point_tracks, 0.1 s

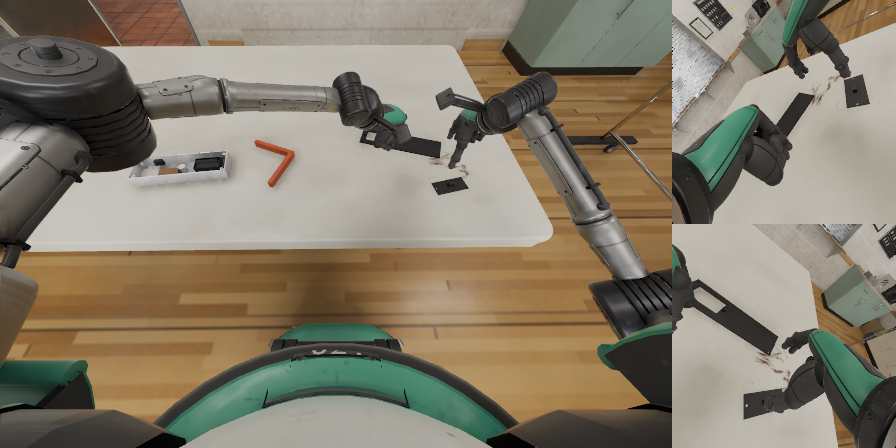R 293 -188 559, 1 46 89, 28 -85 44, 85, tips 15 -3 124, 23 96 125, 6 97 125, -10 40 65, -21 39 59. L 133 -198 571, 12 37 92, -71 68 -18, 0, tips 21 -44 80, 17 -47 124, 6 -43 74, -10 -40 66, -22 -39 60. Base. Head 0 52. Camera 493, 0 -49 -87
0: (479.8, 102.5, 0.452)
1: (451.6, 163.1, 0.536)
2: (453.4, 133.5, 0.582)
3: (0.015, -0.003, 0.124)
4: (0.023, 0.096, 0.125)
5: (0.006, 0.097, 0.125)
6: (-0.010, 0.040, 0.065)
7: (-0.021, 0.039, 0.059)
10: (392.5, 105.2, 0.461)
11: (384.5, 147.9, 0.570)
12: (389.7, 143.1, 0.573)
13: (0.021, -0.044, 0.080)
14: (0.017, -0.047, 0.124)
15: (0.006, -0.043, 0.074)
16: (-0.010, -0.040, 0.066)
17: (-0.022, -0.039, 0.060)
base: (0.000, 0.000, 0.000)
head: (0.000, 0.909)

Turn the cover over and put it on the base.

0: (479.9, 102.4, 0.452)
1: (451.6, 163.1, 0.535)
2: (453.5, 133.3, 0.582)
4: (0.023, 0.097, 0.125)
6: (-0.010, 0.040, 0.066)
10: (392.7, 105.1, 0.461)
11: (384.6, 147.9, 0.569)
12: (389.8, 143.0, 0.573)
15: (0.006, -0.044, 0.074)
base: (0.030, 0.015, 0.000)
head: (0.002, 0.909)
